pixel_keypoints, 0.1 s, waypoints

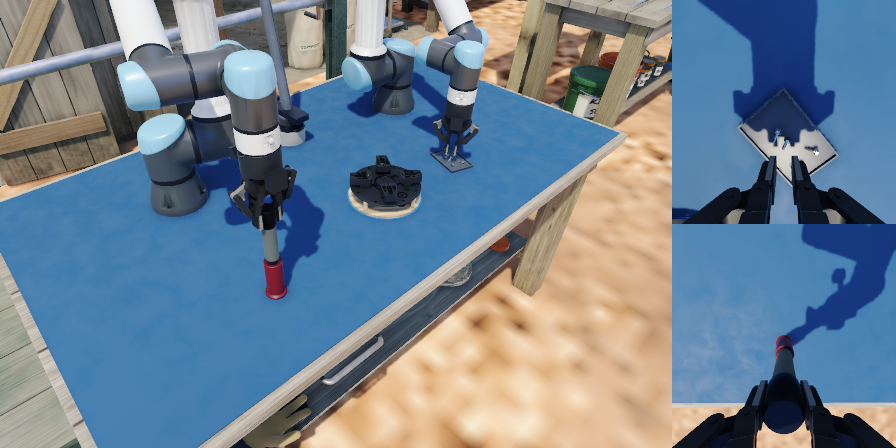R -130 -19 896, 0 76 64, 75 -43 50, 35. L 339 -226 1392, -1 76 65, 97 17 -19, 16. Camera 788, 0 -76 -65

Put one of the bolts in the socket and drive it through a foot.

R424404501421491504440476499 L620333505618389505609387504
